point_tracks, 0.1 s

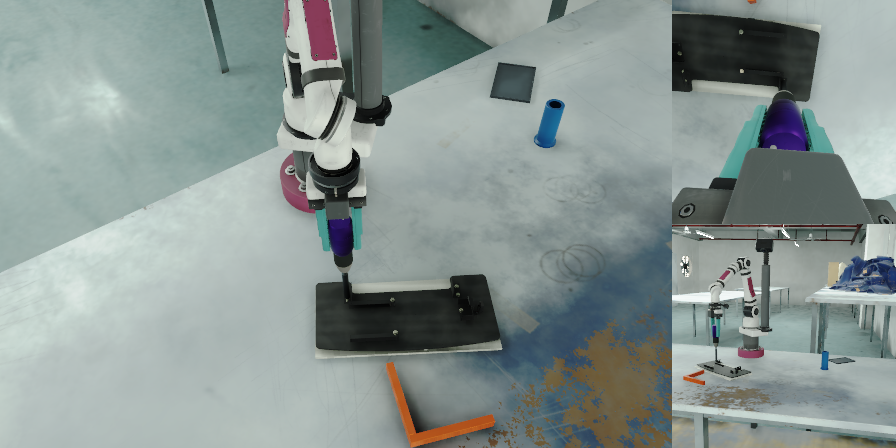R 9 28 864, 7 65 75, -100 6 4, 37. Camera 857, -6 -65 -76
0: (335.6, 186.6, 0.774)
1: (359.0, 239.9, 0.863)
2: (322.6, 241.9, 0.865)

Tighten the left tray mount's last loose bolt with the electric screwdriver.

0: (336.5, 185.2, 0.776)
1: (347.7, 239.9, 0.865)
2: (335.0, 240.5, 0.866)
